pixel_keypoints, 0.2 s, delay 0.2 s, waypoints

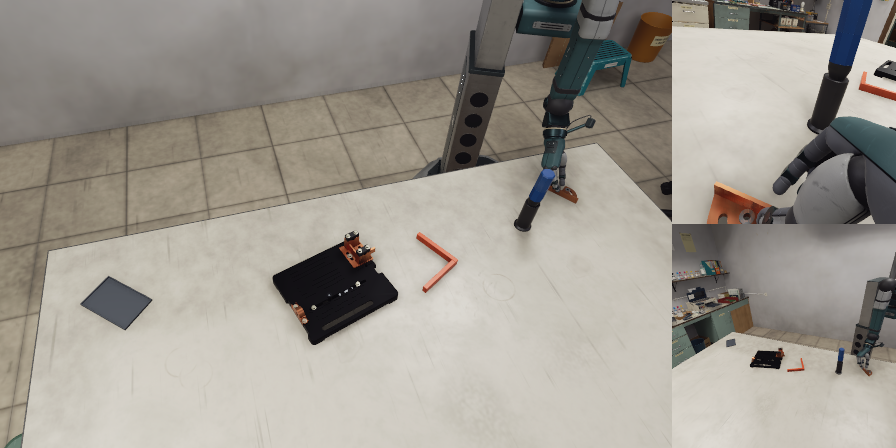R 664 -116 1426, 39 81 44, -65 58 -49, 7, tips 15 31 124, 16 63 125, 6 44 74. Base. Camera 1047, 0 -65 -76

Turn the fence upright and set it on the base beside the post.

R713395508723443508719450508t500500500i500500500m500500500 B500500500
